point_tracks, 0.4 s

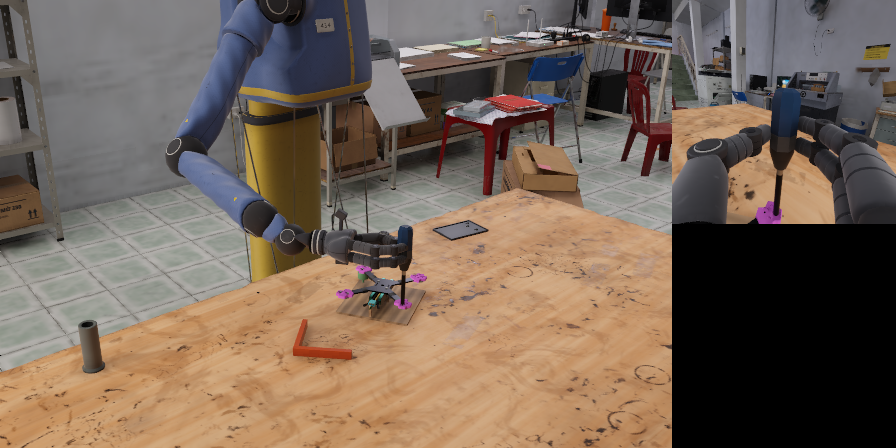R 148 59 1691, 97 8 -21, -23 34 -91, 28, tips 0 -26 176, 15 24 178, -15 24 178. Base. Camera 893, 0 -93 -38
0: (348.3, 243.9, 1.716)
1: (400.3, 244.5, 1.713)
2: (397.3, 252.2, 1.669)
3: (0.000, -0.026, 0.176)
4: (0.015, 0.024, 0.178)
5: (-0.015, 0.024, 0.178)
base: (0.000, 0.000, 0.000)

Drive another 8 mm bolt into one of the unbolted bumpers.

0: (348.0, 246.3, 1.720)
1: (399.4, 248.3, 1.709)
2: (397.3, 253.6, 1.679)
3: (0.000, -0.004, 0.168)
4: (0.015, 0.005, 0.171)
5: (-0.015, 0.007, 0.172)
